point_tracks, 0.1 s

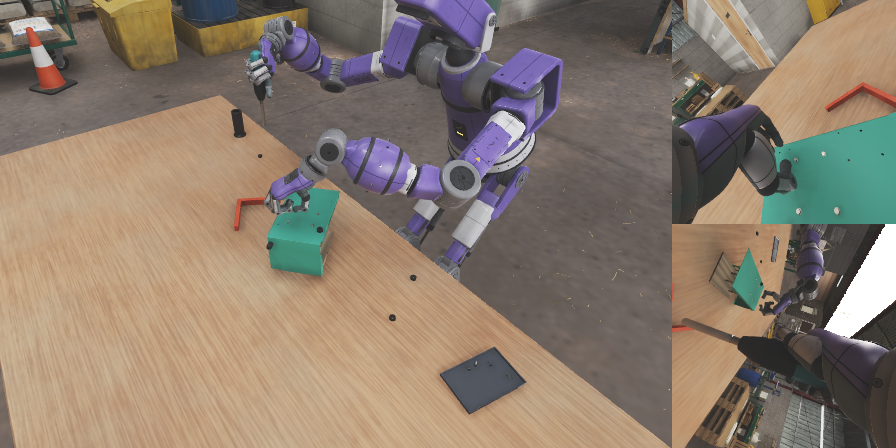R -260 -395 1222, -78 60 -17, 55 54 -64, 0, tips 65 96 78, 21 36 85, 5 31 77, -12 23 56. L -119 -25 1100, -2 77 64, 99 -6 10, 13, tips 17 -27 106, 17 -67 108, 6 -43 74, -10 -40 66. Base. Camera 845, 0 -76 -65
0: (276.2, 57.6, 1.242)
1: (239.8, 79.5, 1.228)
2: (242.8, 81.9, 1.215)
3: (0.065, 0.096, 0.078)
4: (0.021, 0.036, 0.085)
5: (0.005, 0.031, 0.077)
6: (-0.012, 0.023, 0.056)
10: (284.8, 172.6, 1.022)
11: (293.8, 212.6, 1.101)
12: (280.5, 213.3, 1.098)
13: (0.017, -0.027, 0.106)
14: (0.017, -0.067, 0.108)
15: (0.006, -0.043, 0.074)
16: (-0.010, -0.040, 0.066)
base: (0.000, 0.000, 0.000)

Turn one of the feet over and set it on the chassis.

0: (276.8, 56.9, 1.240)
1: (240.4, 79.0, 1.227)
2: (243.4, 81.4, 1.214)
3: (0.064, 0.095, 0.080)
4: (0.021, 0.035, 0.076)
5: (0.005, 0.033, 0.069)
6: (-0.011, 0.027, 0.051)
10: (285.5, 172.5, 1.021)
11: (294.4, 212.5, 1.100)
12: (281.1, 213.2, 1.097)
14: (0.017, -0.066, 0.108)
